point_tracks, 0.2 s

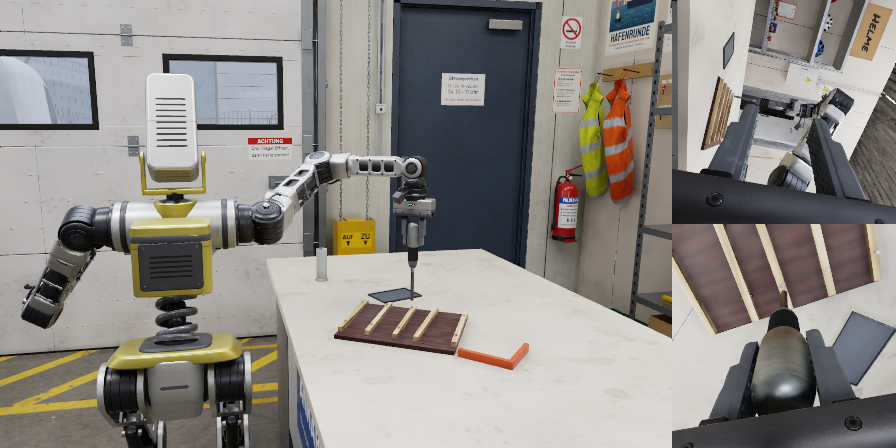R 220 48 1534, 0 98 18, -90 -8 43, 35. L -538 34 1691, 98 -3 19, 0 -98 -17, 40. Base. Camera 1301, 0 -98 -17
0: (413.3, 197.9, 1.512)
1: (421.7, 240.6, 1.522)
2: (403.1, 238.9, 1.546)
10: (123.1, 235.3, 1.668)
11: (162.9, 224.5, 1.686)
12: (164.0, 243.2, 1.696)
base: (0.000, 0.000, 0.000)

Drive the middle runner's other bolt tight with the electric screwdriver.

0: (413.1, 199.1, 1.509)
1: (419.8, 241.7, 1.521)
2: (404.5, 240.3, 1.541)
10: (123.0, 235.3, 1.668)
11: (162.9, 224.5, 1.686)
12: (163.9, 243.2, 1.696)
